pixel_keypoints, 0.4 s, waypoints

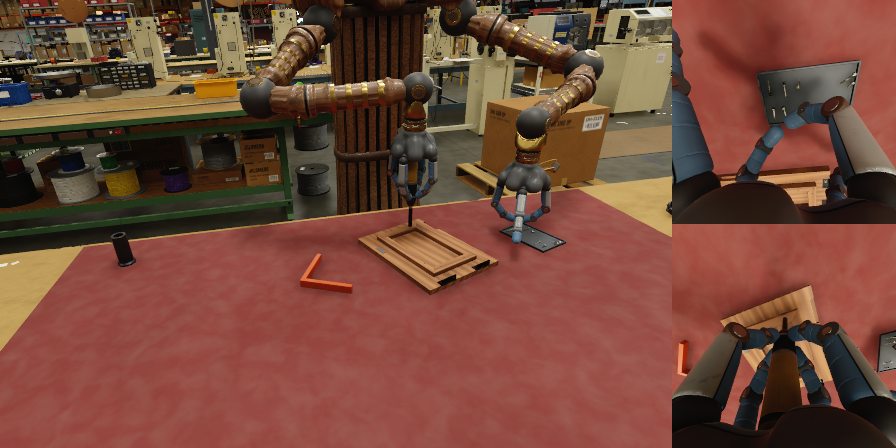R 214 -92 1169, 3 88 47, 81 25 -52, 24, tips 0 -22 178, 24 -3 178, 3 21 178, -20 2 178. L 523 -9 1184, 5 89 45, 92 13 -37, 9, tips 0 14 163, 146 0 157, 0 -14 163, -143 0 160. Base. Camera 589, -5 -89 -44

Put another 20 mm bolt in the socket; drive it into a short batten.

R576394504569452500578456507t500527483i463503475m497464475r538498473 L685436500682495501675494499t500500500m500500500r496500496 B500500500
